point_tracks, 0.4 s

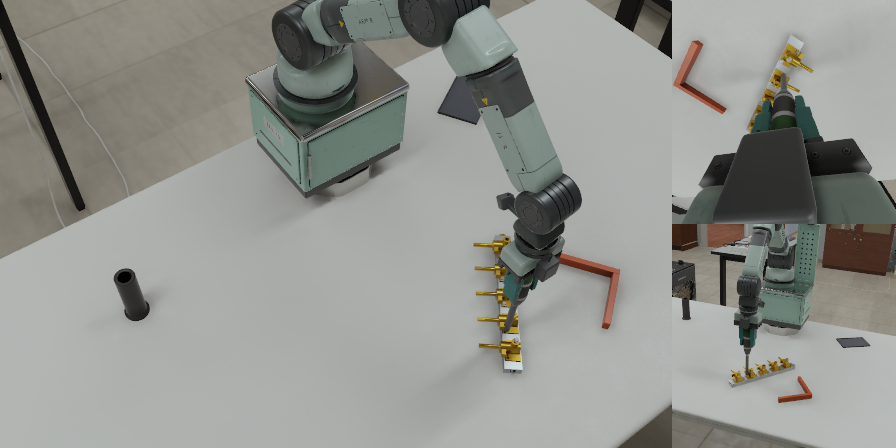R 313 106 1321, 0 61 79, -82 45 -35, 32. Camera 1276, 0 -61 -79
0: (533.2, 243.2, 1.227)
1: (530.4, 277.9, 1.330)
2: (508.0, 292.5, 1.312)

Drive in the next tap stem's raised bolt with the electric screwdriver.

0: (532.1, 244.9, 1.231)
1: (527.2, 280.4, 1.333)
2: (509.0, 292.3, 1.319)
